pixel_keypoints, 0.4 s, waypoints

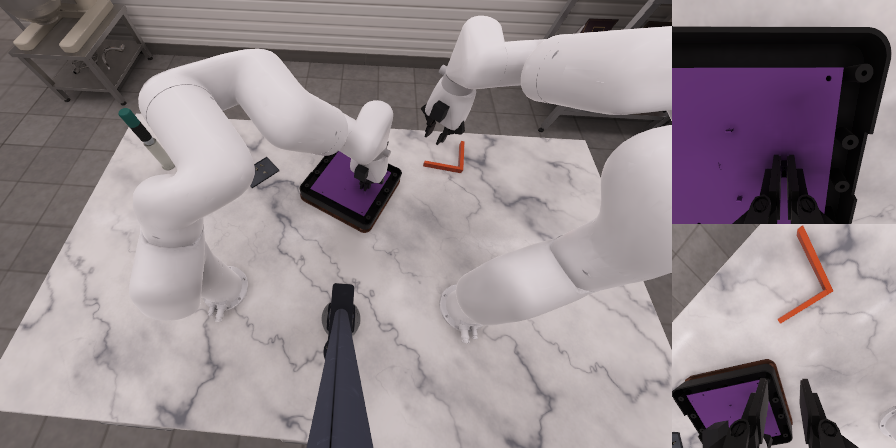R 283 -258 782, -1 44 90, 71 64 -31, 32. L 92 -129 864, 0 44 90, 86 46 -23, 6. Camera 787, 0 -44 -90

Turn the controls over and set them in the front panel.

R615308500 L532399498530439500526435497
